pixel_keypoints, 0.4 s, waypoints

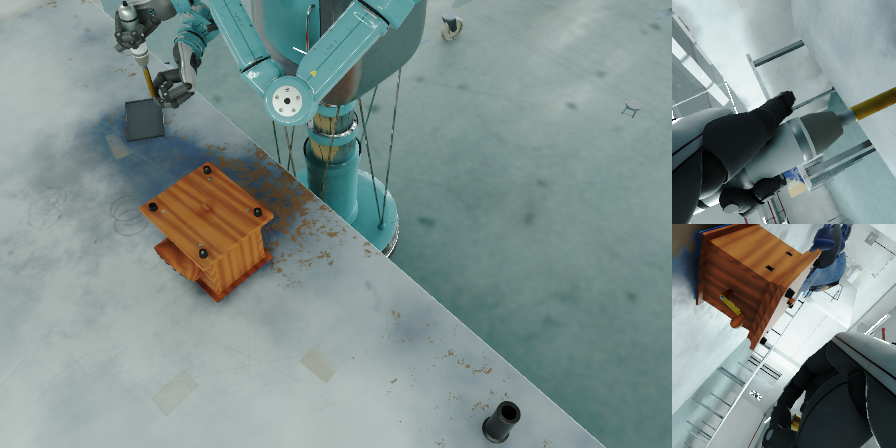R -387 -259 1192, -78 59 -19, 61 65 -46, 0, tips 18 40 106, 19 53 107, 7 44 67. L -396 -311 1050, -29 93 -24, 95 27 -14, 0, tips 66 -95 79, 21 -30 74, 5 -29 60. Base. Camera 1042, 1 -59 -80

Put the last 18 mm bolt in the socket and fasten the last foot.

R363267502315311500320319500t500502499i500499499m500500500 L311167499292250500282247500t498499500i501500493m501495496 B500500500
